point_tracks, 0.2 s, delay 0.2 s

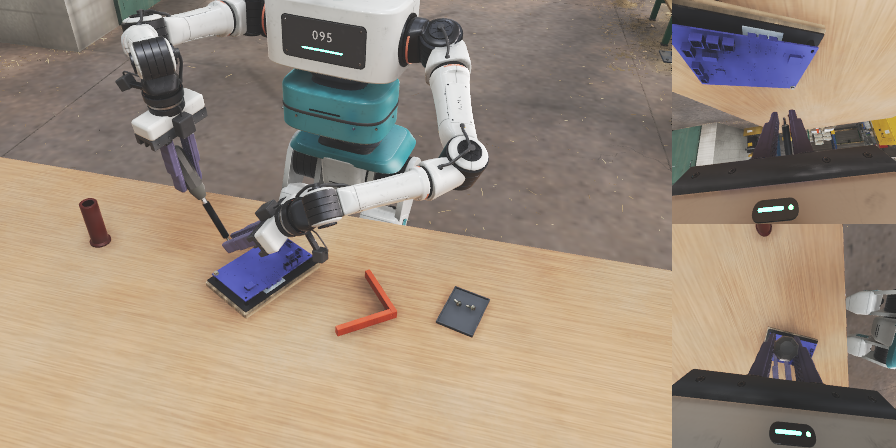R -289 -88 1114, 3 71 71, 58 -59 56, 30. L -208 36 1165, -71 25 65, -42 59 -69, 20. Base. Camera 893, 1 -77 -64
0: (172.3, 127.4, 1.029)
1: (177.3, 185.2, 1.100)
2: (196.1, 171.1, 1.128)
10: (270.6, 226.1, 1.087)
11: (227.6, 246.9, 1.151)
12: (238.1, 235.0, 1.178)
base: (0.000, 0.000, 0.000)

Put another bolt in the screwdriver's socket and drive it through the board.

0: (170.1, 120.6, 1.024)
1: (180.9, 175.1, 1.103)
2: (188.5, 169.3, 1.114)
10: (276.7, 236.4, 1.097)
11: (233.8, 256.5, 1.162)
12: (243.9, 244.3, 1.189)
